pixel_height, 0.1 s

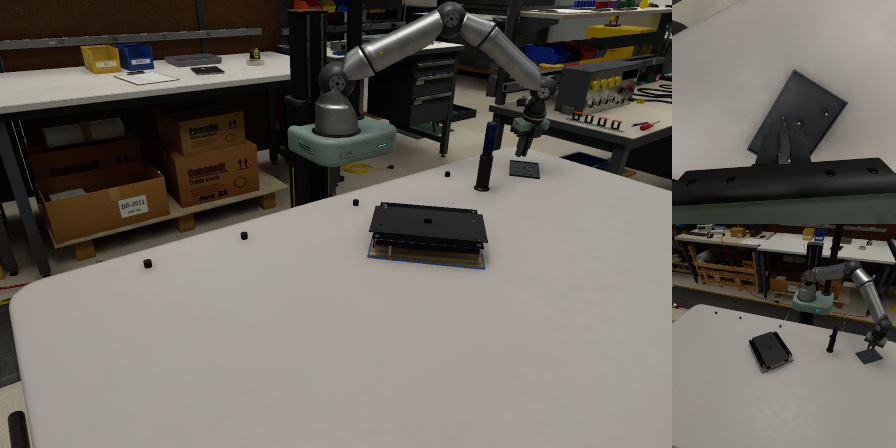R 632 515 1541, -6 98 17, 96 1 29, 11. Base. Camera 576, 0 46 89, 100 -1 0

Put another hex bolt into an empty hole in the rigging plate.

R520152059500500500500
